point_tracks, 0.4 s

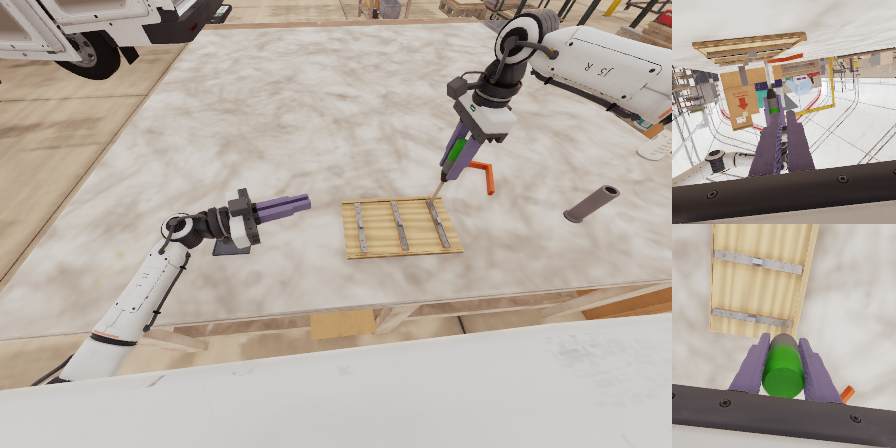R 281 -138 554, -3 56 83, -9 -83 56, 37. L -74 -52 530, 93 -26 26, -36 -77 52, 8. Base. Camera 533, 0 -57 -82
0: (474.8, 122.0, 0.455)
1: (452.9, 175.5, 0.539)
2: (444.2, 159.6, 0.570)
10: (251.6, 213.8, 0.499)
11: (301.9, 196.8, 0.538)
12: (305.3, 205.3, 0.523)
base: (0.000, 0.000, 0.000)

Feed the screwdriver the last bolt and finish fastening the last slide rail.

0: (474.0, 124.6, 0.460)
1: (451.7, 175.9, 0.545)
2: (444.6, 162.9, 0.572)
10: (251.7, 213.7, 0.500)
11: (301.9, 196.6, 0.539)
12: (305.5, 205.4, 0.523)
